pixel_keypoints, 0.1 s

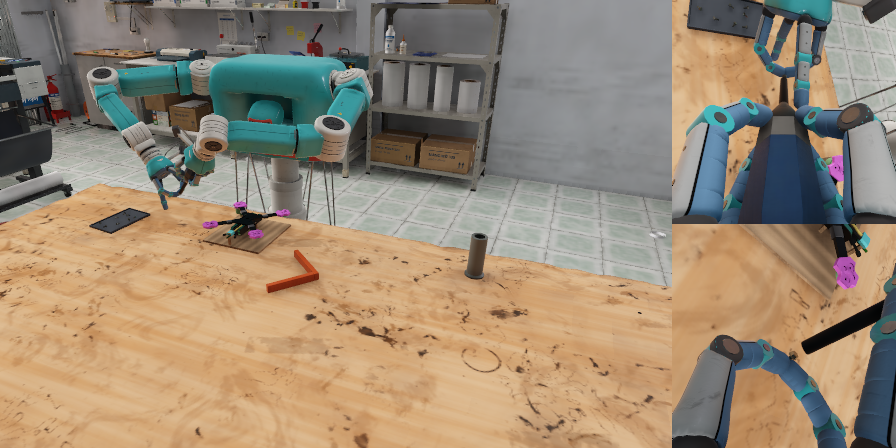R -469 -85 1414, 57 82 0, -53 37 -76, 0, tips 0 -4 111, 91 0 113, 0 4 112, -88 0 115. L -396 -138 1300, -50 36 79, -15 -93 33, 28, tips 0 21 122, 21 0 122, 0 -21 122, -20 0 122. Base. Camera 635, 0 -90 -44

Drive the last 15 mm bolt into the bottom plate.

R321406497t500504497i501500499m500493494r500500500 L367391500355415498356431502t500474483i464502472m498536473r535503474 B500500500
